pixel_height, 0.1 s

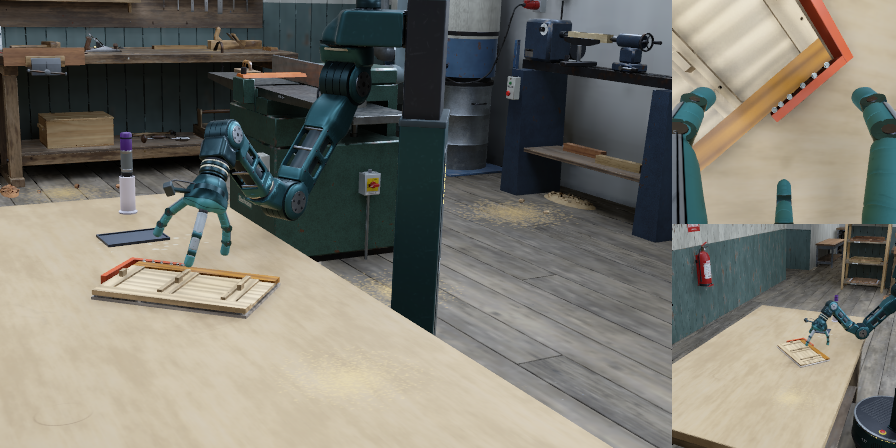R -286 537 1805, -29 96 1, -11 -5 99, 148, tips 0 -84 152, 72 42 152, -72 42 152. Base. Camera 593, 1 26 97, 100 -3 0

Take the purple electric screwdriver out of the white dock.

R186238071500503500496t500504500i497498500m503498500
